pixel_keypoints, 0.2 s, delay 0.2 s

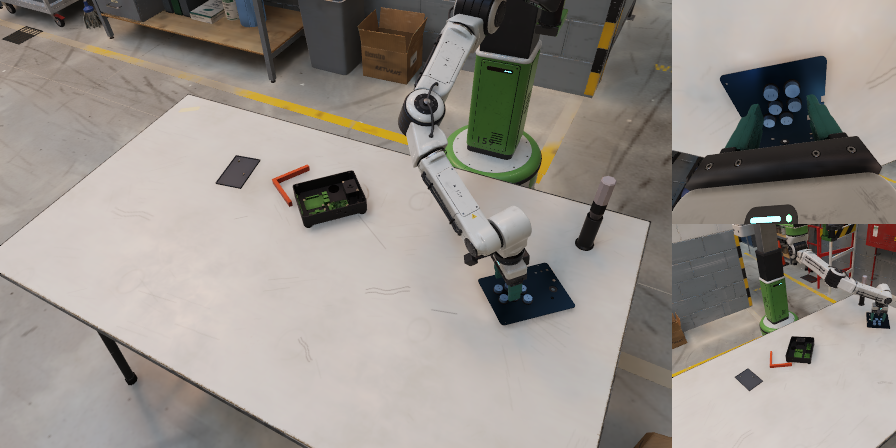R 427 150 1303, 22 64 73, -23 -70 68, 62. Base. Camera 1897, -9 -68 -73

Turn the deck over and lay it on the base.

R669554515676616514661578513 B500500500
